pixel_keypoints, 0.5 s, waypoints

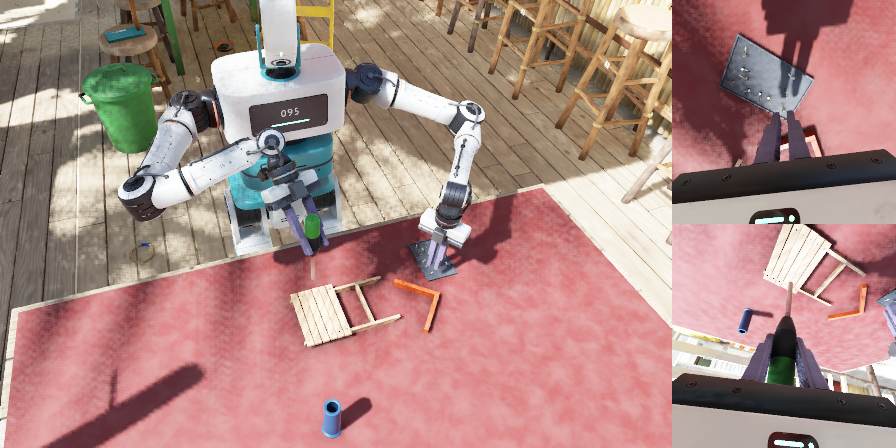R -48 50 1198, 38 90 21, 78 -44 44, 35. L 282 111 1468, -6 72 70, 83 42 -36, 11. Base. Camera 1186, 1 -69 -72

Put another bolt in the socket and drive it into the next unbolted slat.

R457461500475532507482526494 L605521513603568512593558516 B501500500
